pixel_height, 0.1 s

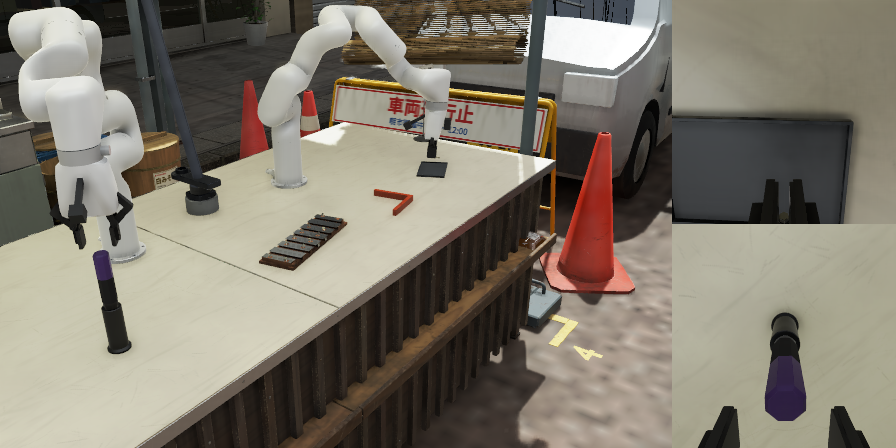R -471 500 1097, 0 100 0, -99 0 -14, 54. L 317 693 2155, -7 100 -3, 22 5 97, 6. Camera 757, -1 41 91, 100 3 0

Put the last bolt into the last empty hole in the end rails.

R096234257 L425153065496514516494
